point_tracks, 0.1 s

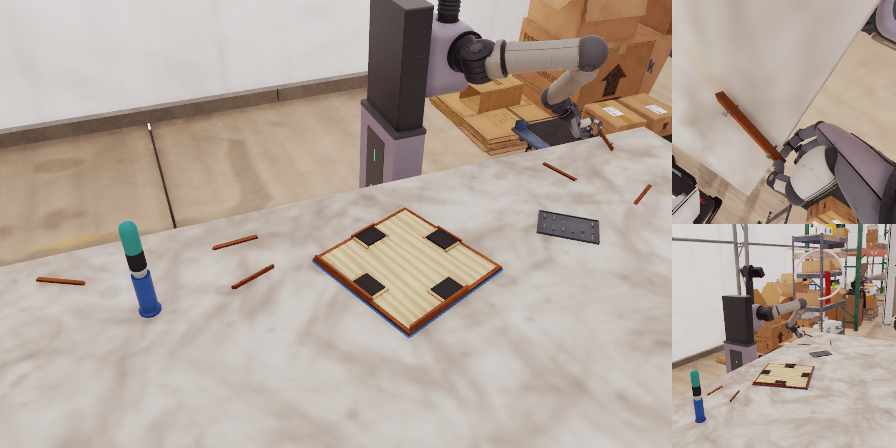R 837 -293 1849, 100 7 -2, -4 79 61, 0, tips 16 30 90, 16 48 91, 6 38 53, -9 36 46. Base. Camera 914, 0 -79 -61
0: (562.0, 127.8, 1.851)
1: (601.3, 127.4, 1.842)
2: (599.2, 133.1, 1.855)
3: (0.016, 0.030, 0.090)
4: (0.016, 0.048, 0.091)
5: (0.006, 0.038, 0.053)
6: (-0.009, 0.036, 0.046)
base: (0.000, 0.000, 0.000)

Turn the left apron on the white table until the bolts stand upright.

0: (562.3, 128.0, 1.850)
1: (601.5, 127.7, 1.842)
2: (599.5, 133.3, 1.854)
3: (0.017, 0.039, 0.086)
4: (0.017, 0.040, 0.087)
5: (0.006, 0.037, 0.053)
6: (-0.009, 0.036, 0.047)
